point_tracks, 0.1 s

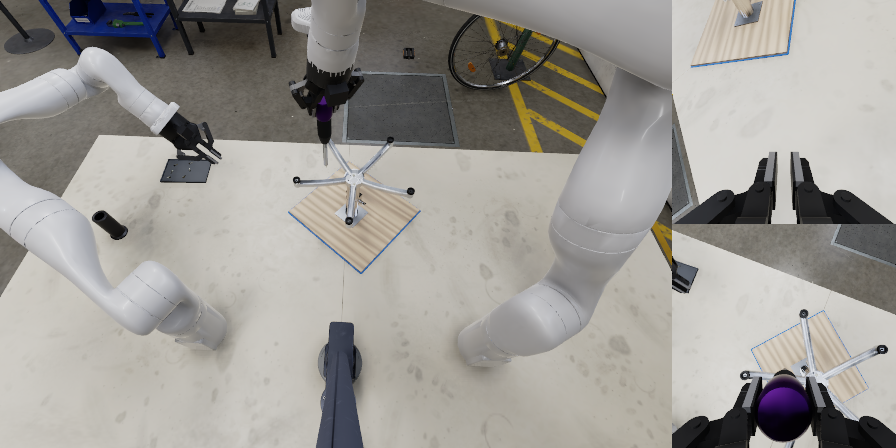R -25 -236 624, -12 19 97, 95 -27 17, 36. L -357 -197 906, 63 51 58, -56 82 -12, 11. Camera 1570, 0 -51 -86
0: (329.0, 62.2, 0.507)
1: (308.9, 106.8, 0.619)
2: (336.1, 101.0, 0.629)
10: (172.0, 125.7, 0.837)
11: (207.7, 158.9, 0.904)
12: (214.2, 150.3, 0.908)

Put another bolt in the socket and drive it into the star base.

0: (350.5, 72.2, 0.513)
1: (330.2, 113.2, 0.627)
2: (352.7, 109.4, 0.634)
10: (167.5, 123.4, 0.850)
11: (196.6, 158.2, 0.934)
12: (204.4, 151.1, 0.938)
